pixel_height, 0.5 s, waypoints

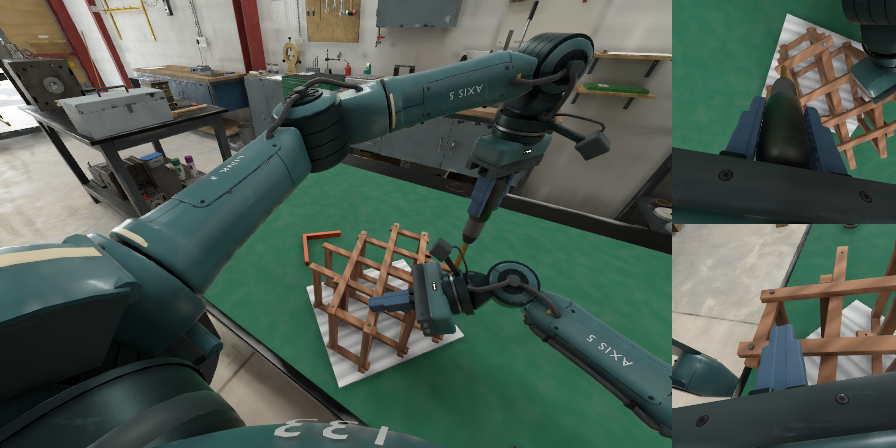R 73 388 263, -88 45 15, 17 0 99, 0. L 260 240 361, 0 100 1, -90 0 -44, 35. Base. Head 34 38. Camera 574, 0 61 79, 100 0 0

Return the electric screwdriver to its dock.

R376306178499500498500 L485201340499500500466
